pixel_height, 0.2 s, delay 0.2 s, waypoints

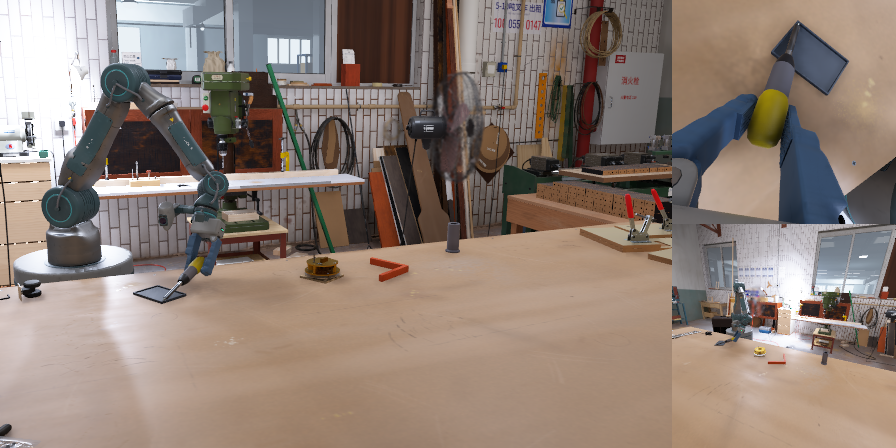R -384 498 1652, -16 84 -52, -96 -2 27, 34. Base. Camera 534, 0 22 98, 100 -1 0

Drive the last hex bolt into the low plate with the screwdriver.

R189271034500500500466 B500500500
